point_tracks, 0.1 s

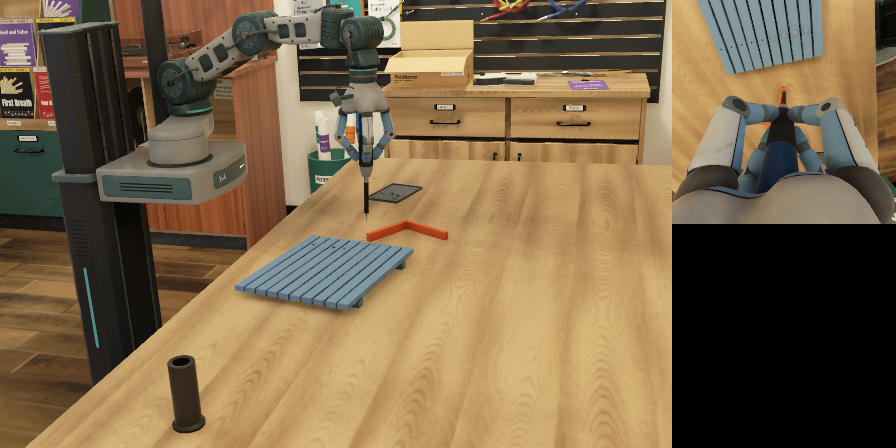R 64 -156 1784, 3 95 31, -11 -30 95, 24, tips 0 -22 155, 20 0 155, 0 21 155, -21 0 155. Base. Camera 1400, -5 -94 -32
0: (362.7, 98.5, 1.747)
1: (365.4, 154.8, 1.763)
2: (362.5, 150.4, 1.805)
3: (0.000, -0.022, 0.155)
4: (0.020, 0.000, 0.155)
5: (0.000, 0.021, 0.155)
6: (-0.021, 0.000, 0.155)
base: (0.000, 0.000, 0.000)

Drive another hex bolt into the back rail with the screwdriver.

0: (362.7, 100.5, 1.737)
1: (364.0, 156.6, 1.753)
2: (361.4, 154.4, 1.781)
3: (-0.001, -0.001, 0.144)
4: (-0.007, -0.001, 0.138)
5: (-0.006, -0.011, 0.134)
6: (0.013, -0.001, 0.132)
